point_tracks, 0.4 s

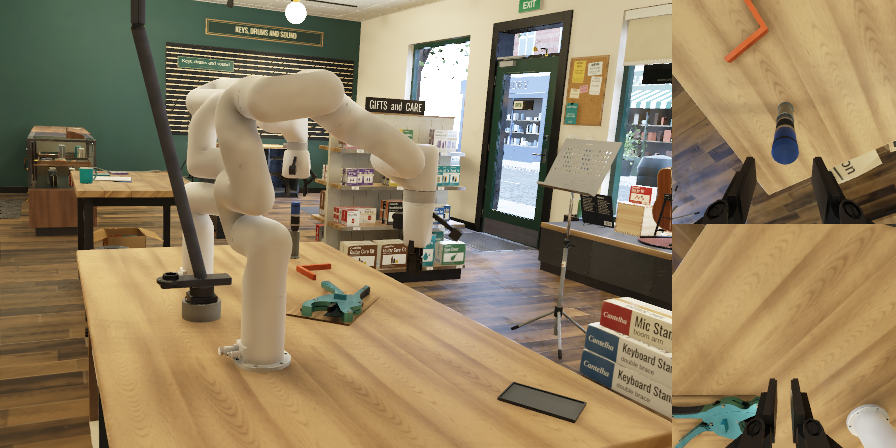R 187 94 1471, -5 98 17, -34 14 -93, 14. L -148 -126 2312, -3 99 16, -99 -5 9, 56. Camera 1293, 6 -98 -17
0: (417.2, 212.9, 1.451)
1: (415.2, 261.3, 1.487)
2: (412.0, 264.1, 1.455)
10: (296.0, 157.0, 2.292)
11: (285.3, 188.8, 2.315)
12: (305.4, 189.6, 2.308)

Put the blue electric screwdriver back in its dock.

0: (417.1, 212.8, 1.451)
1: (415.2, 261.2, 1.487)
2: (412.0, 264.1, 1.455)
10: (296.3, 155.4, 2.292)
11: (285.5, 187.2, 2.314)
12: (305.6, 188.1, 2.307)
